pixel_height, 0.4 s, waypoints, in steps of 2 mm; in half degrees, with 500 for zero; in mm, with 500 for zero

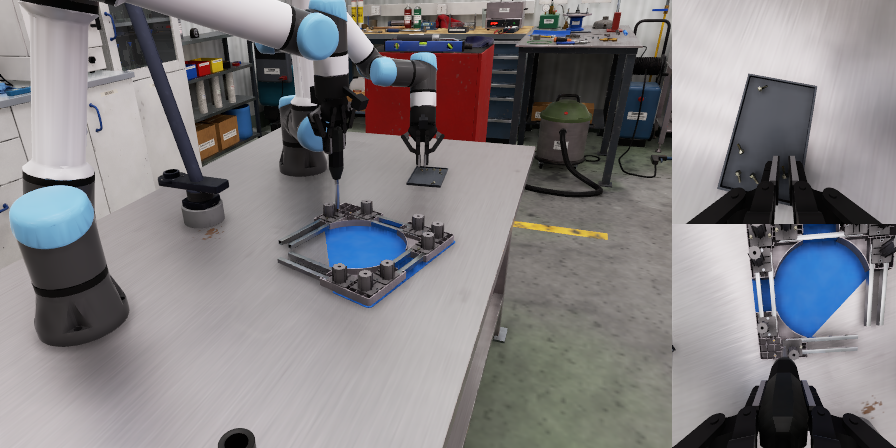R -18 325 1112, 0 100 1, -70 1 -71, 34. L 235 480 1421, -3 95 -32, -99 1 14, 9. Camera 1283, -2 43 90, 100 4 0

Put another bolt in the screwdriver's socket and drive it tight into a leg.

R333141478500500500491 L421158402500500500501
